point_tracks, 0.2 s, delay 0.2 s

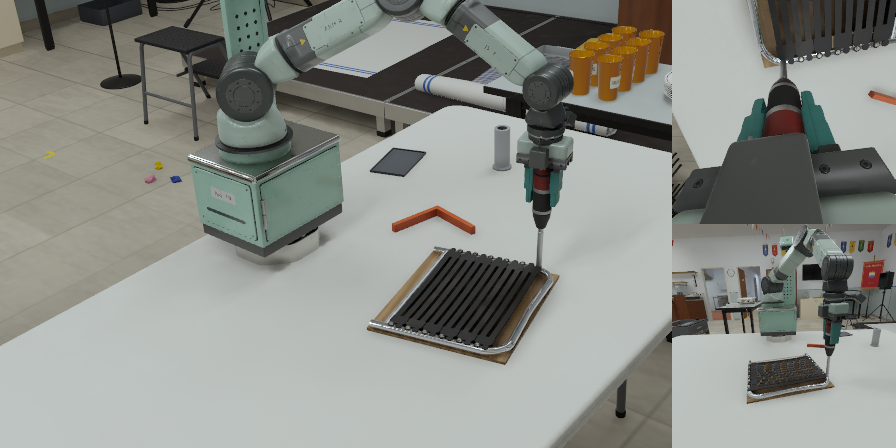R 398 -53 1779, 6 88 48, -87 -18 45, 37. Camera 1006, -8 -88 -47
0: (544.5, 138.0, 1.722)
1: (556.1, 197.8, 1.767)
2: (527.3, 192.8, 1.792)

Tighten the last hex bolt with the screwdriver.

0: (544.0, 139.8, 1.724)
1: (546.5, 197.8, 1.777)
2: (536.3, 196.0, 1.786)
